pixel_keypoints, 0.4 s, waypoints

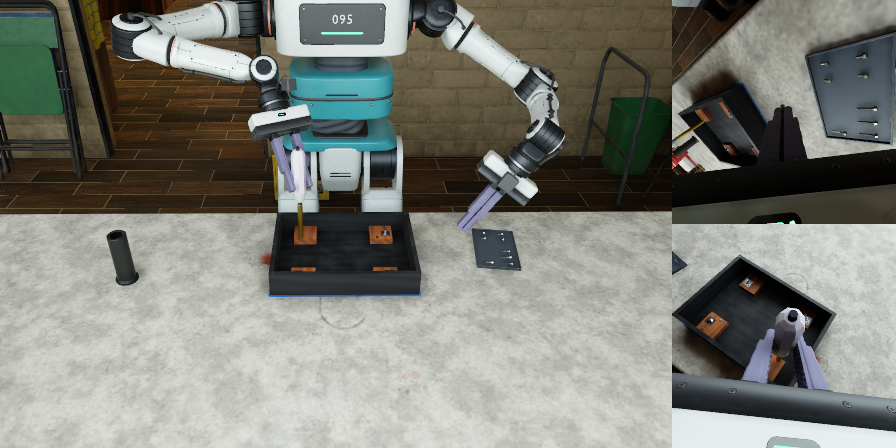R -79 -86 1235, 30 95 -5, -89 26 -39, 28. L 293 1 1300, -57 72 40, 80 60 5, 2. Base. Camera 781, 0 -83 -56

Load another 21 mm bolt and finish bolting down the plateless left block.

R447366503467442499459445508 L662442502624499499621494496 B500500500
